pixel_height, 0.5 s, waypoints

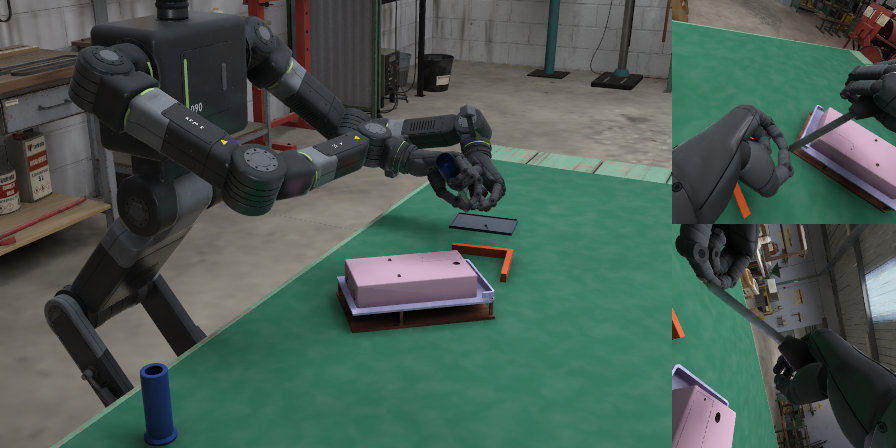R 243 531 1437, 42 65 -63, 89 -42 17, 0, tips 16 43 122, 23 55 124, 6 54 123, -10 37 75, -23 35 73. L 269 591 1571, -55 61 -57, -79 -16 59, 0, tips 17 -39 106, 19 -51 108, 7 -45 63, -10 -43 56, -22 -41 51. Base. Camera 719, 0 37 93, 100 1 0

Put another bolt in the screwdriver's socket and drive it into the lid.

R467204188500500501500t500500500i500498500m500500500r500503490l502503486 L467207134500500500500t503486492i503513490m500500500r500500500l500500500 B500500500
